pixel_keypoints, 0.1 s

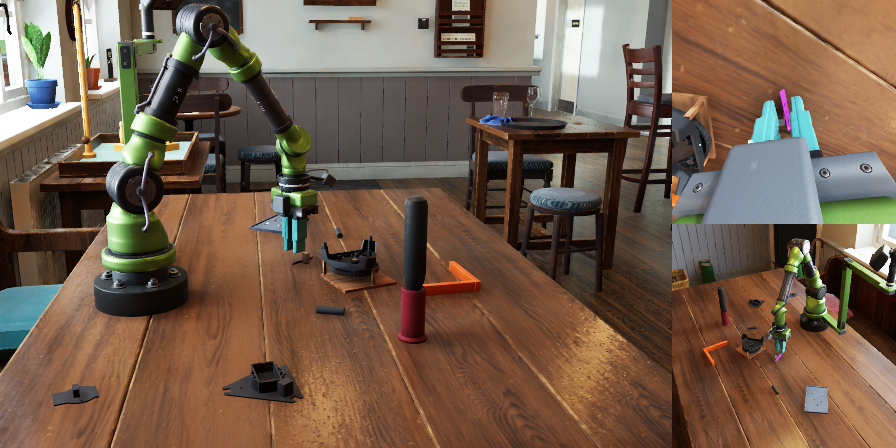R -88 45 1554, -1 97 26, -73 -18 66, 17. Camera 489, 0 -97 -26

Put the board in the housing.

R457452501
